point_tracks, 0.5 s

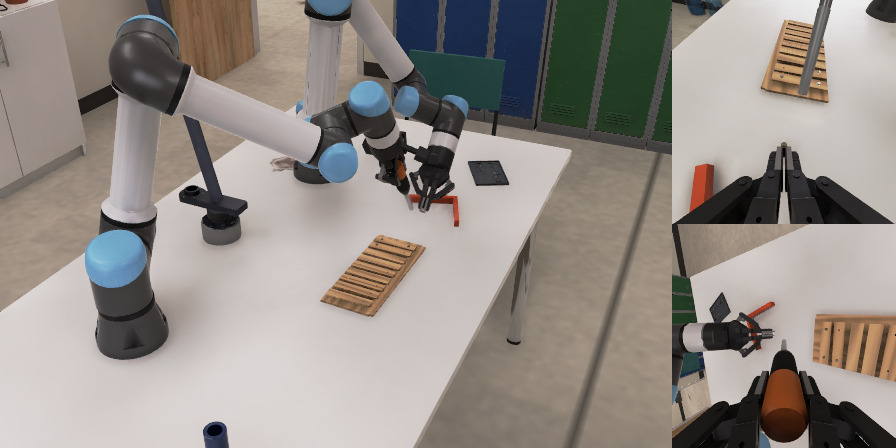R 144 -122 1720, 28 47 83, -38 85 -36, 33. L 235 -55 1933, -31 94 -17, -94 -26 23, 2. Camera 1013, -2 -85 -52
0: (384.9, 141.7, 1.620)
1: (400.5, 161.4, 1.729)
2: (392.4, 180.2, 1.711)
10: (437.1, 159.9, 1.953)
11: (420.2, 200.9, 1.936)
12: (428.1, 203.1, 1.931)

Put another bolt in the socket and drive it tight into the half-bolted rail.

0: (384.8, 141.5, 1.619)
1: (399.1, 164.3, 1.725)
2: (393.8, 176.6, 1.713)
10: (430.3, 163.8, 1.924)
11: (411.5, 204.2, 1.900)
12: (418.7, 206.0, 1.892)
